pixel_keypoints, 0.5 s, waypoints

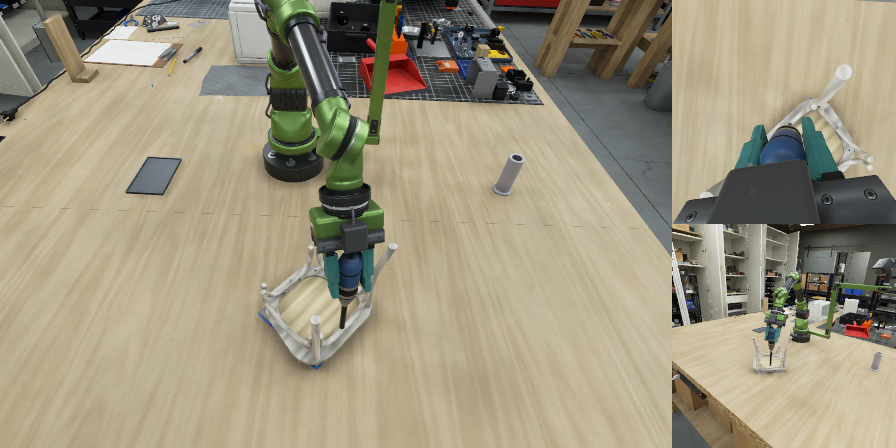R 20 90 550, 6 90 42, -97 16 -20, 39. Camera 656, 3 -68 -73

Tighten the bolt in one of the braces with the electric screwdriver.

R509481506529584504497593509
